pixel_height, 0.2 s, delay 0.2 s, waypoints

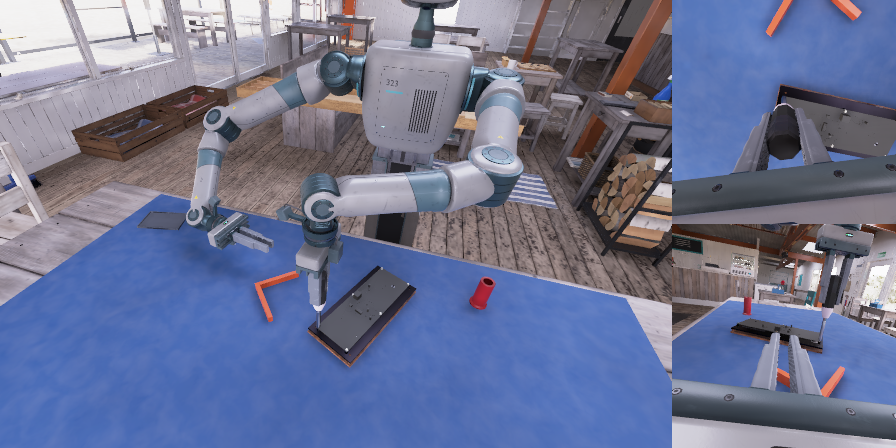R -175 622 699, 89 1 -45, -45 0 -89, 14. L -14 567 479, 0 100 0, 35 0 94, 32. Base. Camera 726, 3 61 79, 100 -4 0

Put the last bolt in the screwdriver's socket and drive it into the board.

R266245104499500500500 L318293155501500500490 B500500500
